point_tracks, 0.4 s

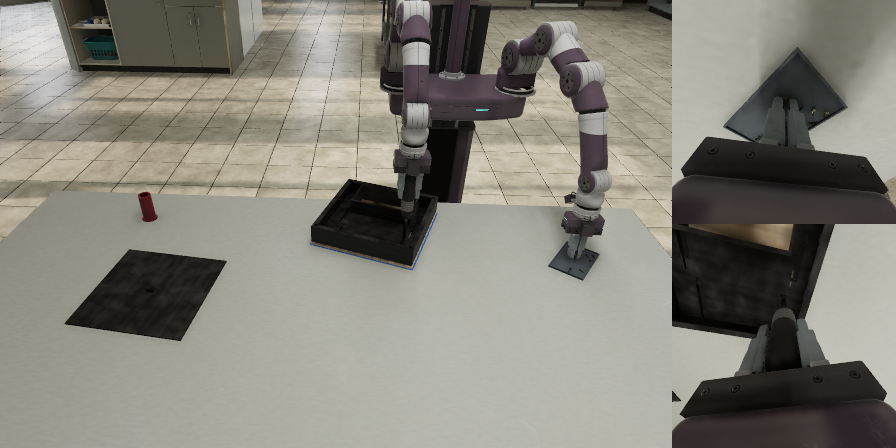R 202 -87 1353, 0 83 56, 100 1 -1, 35. L 690 83 1404, -1 88 47, 99 6 -9, 7. Base. Camera 877, 0 -83 -56
0: (411.4, 152.6, 1.286)
1: (397.7, 191.6, 1.353)
2: (417.4, 191.7, 1.353)
10: (583.9, 214.7, 1.347)
11: (578.1, 251.8, 1.403)
12: (568.5, 251.2, 1.406)
base: (0.000, 0.000, 0.000)

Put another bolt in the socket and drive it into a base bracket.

0: (411.0, 151.9, 1.285)
1: (399.0, 191.0, 1.353)
2: (415.1, 191.1, 1.352)
10: (583.7, 215.0, 1.348)
11: (578.3, 252.1, 1.404)
12: (568.1, 251.4, 1.406)
